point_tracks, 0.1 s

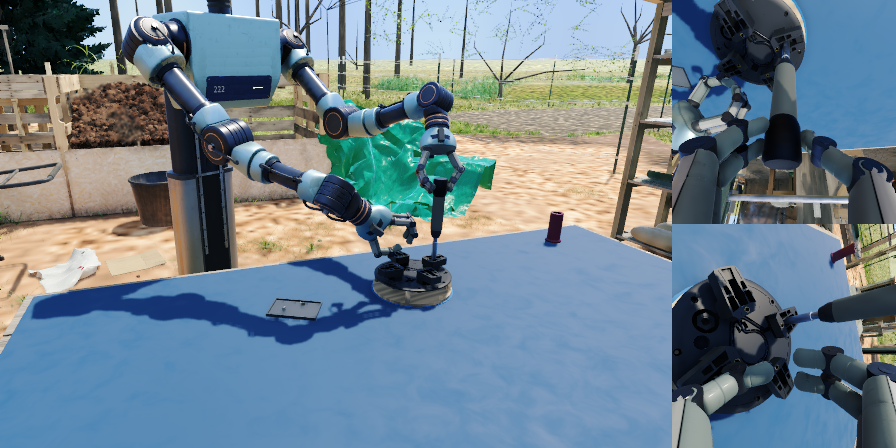R 167 49 1116, 72 47 50, 66 -70 -29, 16, tips 0 -17 129, 12 15 130, -12 16 130. L 252 -92 1126, -1 97 -26, 100 1 1, 27, tips 0 22 145, 12 -21 146, -12 -22 146. Base. Camera 1289, 0 -95 -32
0: (370.1, 219.8, 1.056)
1: (399.2, 248.6, 1.122)
2: (409.6, 238.5, 1.111)
3: (0.000, -0.017, 0.129)
4: (0.012, 0.015, 0.130)
5: (-0.012, 0.016, 0.130)
10: (436.8, 139.4, 1.158)
11: (448.8, 185.0, 1.127)
12: (429.6, 184.8, 1.126)
13: (0.000, 0.022, 0.145)
14: (0.012, -0.021, 0.146)
15: (-0.012, -0.022, 0.146)
base: (0.000, 0.000, 0.000)

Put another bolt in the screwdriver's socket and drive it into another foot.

0: (370.0, 219.8, 1.056)
1: (399.2, 248.5, 1.122)
2: (409.5, 238.5, 1.112)
3: (0.000, -0.016, 0.129)
5: (-0.012, 0.015, 0.130)
10: (436.6, 139.1, 1.158)
11: (445.7, 184.7, 1.126)
12: (432.5, 184.5, 1.126)
13: (0.000, -0.001, 0.135)
14: (0.012, -0.004, 0.141)
15: (-0.012, -0.002, 0.138)
